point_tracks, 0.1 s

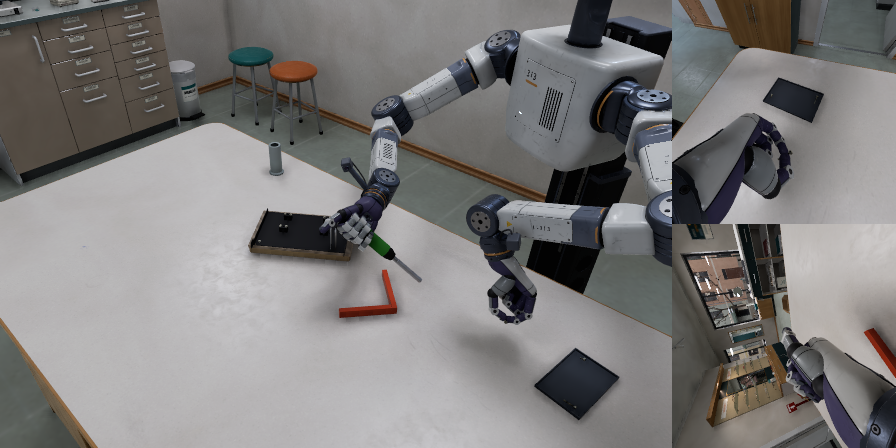R 41 5 1040, 7 13 -99, -68 73 5, 0, tips 54 100 78, 22 34 62, 5 29 63, -11 30 68, -28 41 74. L 339 200 1043, -33 93 15, -94 -31 -12, 0, tips 19 -39 106, 20 -52 108, 6 -45 62, -10 -43 56, -22 -42 51. Base. Camera 856, 0 -81 -59
0: (349.5, 217.9, 1.158)
1: (358.7, 221.7, 1.039)
2: (352.0, 229.0, 1.040)
3: (0.054, 0.100, 0.078)
4: (0.022, 0.034, 0.062)
5: (0.005, 0.029, 0.063)
6: (-0.011, 0.030, 0.068)
7: (-0.028, 0.041, 0.074)
10: (524.7, 267.1, 1.024)
11: (497.5, 320.0, 1.041)
12: (506.4, 322.8, 1.044)
13: (0.019, -0.039, 0.106)
14: (0.020, -0.052, 0.108)
15: (0.006, -0.045, 0.062)
16: (-0.010, -0.043, 0.056)
17: (-0.022, -0.042, 0.051)
base: (0.000, 0.000, 0.000)

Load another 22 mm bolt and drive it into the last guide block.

0: (350.9, 218.8, 1.159)
1: (360.1, 222.8, 1.040)
2: (353.4, 230.1, 1.041)
4: (0.022, 0.036, 0.061)
5: (0.005, 0.032, 0.059)
6: (-0.011, 0.032, 0.064)
7: (-0.028, 0.041, 0.073)
10: (522.9, 264.9, 1.031)
11: (491.8, 315.3, 1.050)
12: (500.7, 319.1, 1.050)
13: (0.020, -0.044, 0.103)
14: (0.020, -0.049, 0.106)
17: (-0.021, -0.042, 0.051)
